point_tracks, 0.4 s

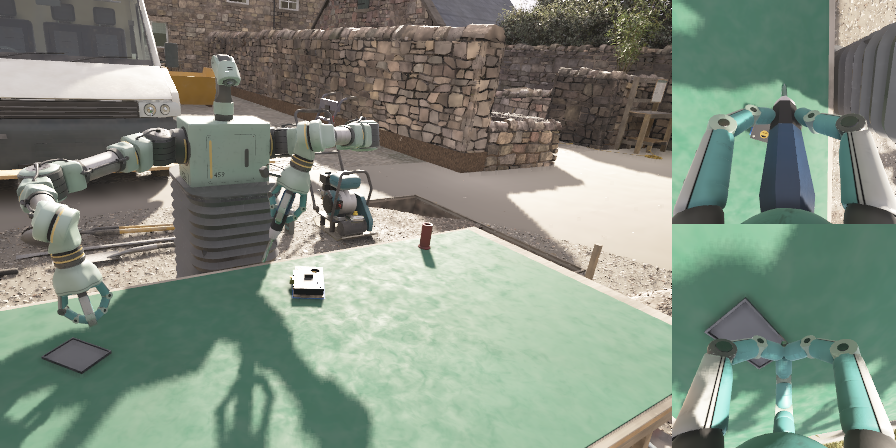R -542 220 989, 12 93 36, 99 -14 3, 0, tips 0 -8 131, 7 4 131, -7 4 131. L -152 -18 1213, -37 87 32, -77 -48 42, 26, tips 0 22 144, 18 -9 144, -18 -11 144. Base. Camera 650, 7 -93 -35
0: (74.5, 273.9, 0.946)
1: (87.5, 322.2, 0.989)
2: (96.6, 320.9, 0.990)
3: (0.000, -0.008, 0.131)
4: (0.007, 0.004, 0.131)
5: (-0.007, 0.004, 0.131)
10: (294.8, 176.8, 1.174)
11: (273.6, 212.5, 1.222)
12: (285.7, 220.5, 1.203)
13: (0.000, 0.022, 0.144)
14: (0.018, -0.009, 0.144)
15: (-0.018, -0.011, 0.144)
base: (0.000, 0.000, 0.000)

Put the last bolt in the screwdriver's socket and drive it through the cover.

0: (86.0, 267.4, 0.967)
1: (105.6, 315.2, 1.005)
2: (114.0, 310.3, 1.017)
3: (0.000, -0.007, 0.130)
4: (0.004, 0.002, 0.129)
5: (-0.005, 0.003, 0.130)
10: (285.7, 192.7, 1.113)
11: (253.8, 225.3, 1.140)
12: (263.9, 231.8, 1.148)
13: (-0.001, -0.003, 0.130)
14: (-0.015, 0.008, 0.118)
15: (0.016, 0.009, 0.115)
